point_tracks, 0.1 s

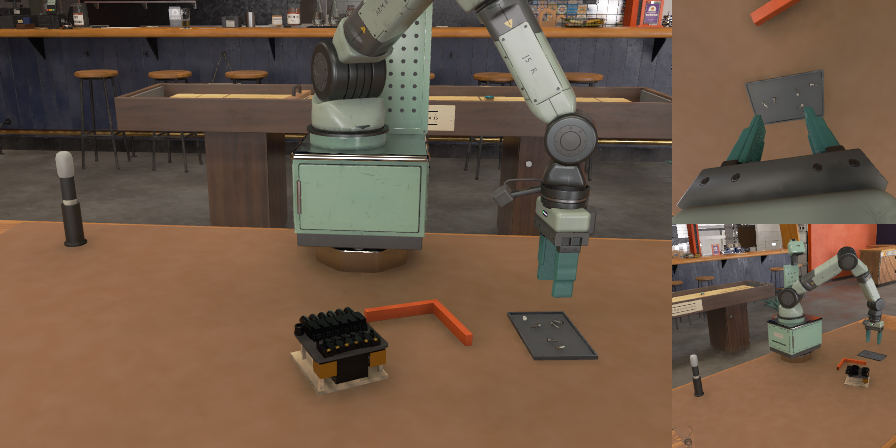R 335 86 1004, 0 95 31, -3 -31 95, 56. Camera 502, 0 -95 -32
0: (561.9, 204.4, 0.966)
1: (562.6, 289.5, 0.968)
2: (545.1, 269.8, 1.040)

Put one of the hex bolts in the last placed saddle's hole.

0: (569.0, 212.3, 0.976)
1: (569.7, 296.7, 0.977)
2: (552.1, 276.7, 1.050)
